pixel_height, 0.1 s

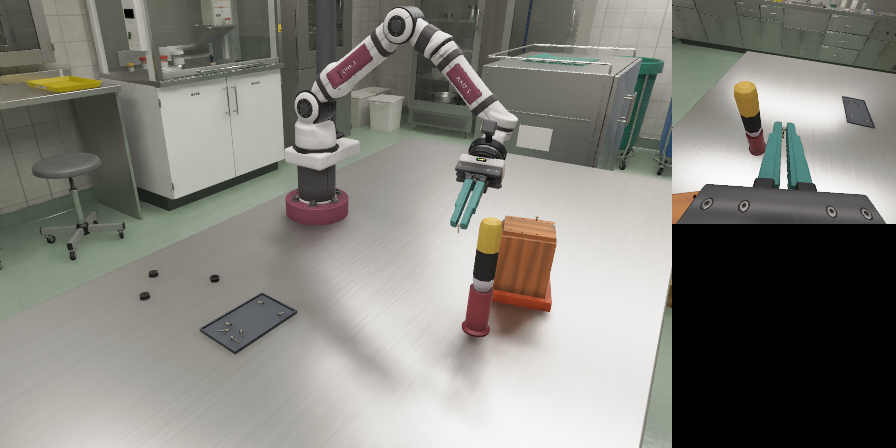R 217 352 757, -43 52 -74, -87 -1 50, 6. Camera 530, 0 43 90, 100 0 0

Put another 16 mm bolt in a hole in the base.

R488214185485490508494
